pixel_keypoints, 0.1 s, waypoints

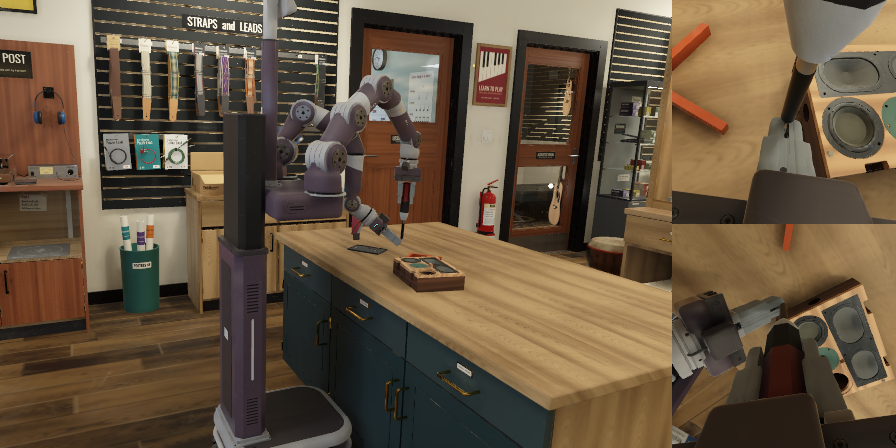R 258 -88 1997, -7 98 18, 100 8 -5, 31. L 231 65 2026, 76 64 10, -3 19 -98, 2. Base. Camera 554, 3 -98 -19

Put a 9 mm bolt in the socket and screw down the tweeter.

R571415500565463500571463500 L536494499560524503560523497 B500500500
